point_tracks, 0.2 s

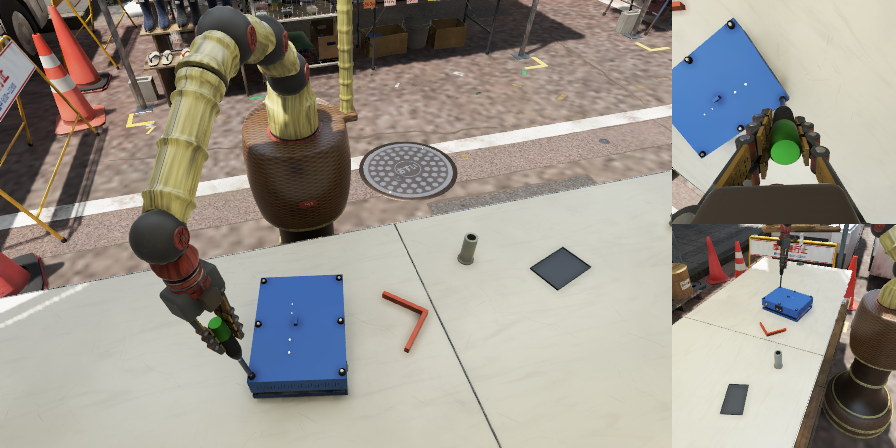R -217 220 799, 17 72 67, -51 65 -57, 30. Base. Camera 961, -4 -71 -70
0: (199.6, 298.9, 0.718)
1: (231.9, 325.7, 0.813)
2: (214.8, 346.4, 0.784)
base: (0.000, 0.000, 0.000)

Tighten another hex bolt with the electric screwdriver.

0: (200.6, 300.4, 0.721)
1: (227.7, 333.0, 0.807)
2: (221.0, 341.2, 0.795)
